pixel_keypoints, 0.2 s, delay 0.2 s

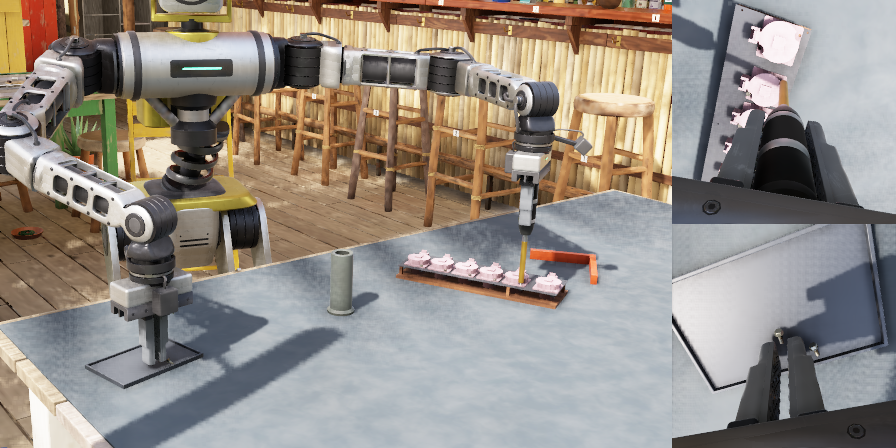R -270 193 1306, -3 96 28, 73 -18 67, 8. L 343 -15 1573, -2 96 28, -39 26 -88, 30. Base. Camera 589, 2 -96 -29

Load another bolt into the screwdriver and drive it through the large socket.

R316587502310704500328695503 L694388499688488508691485491 B500500500
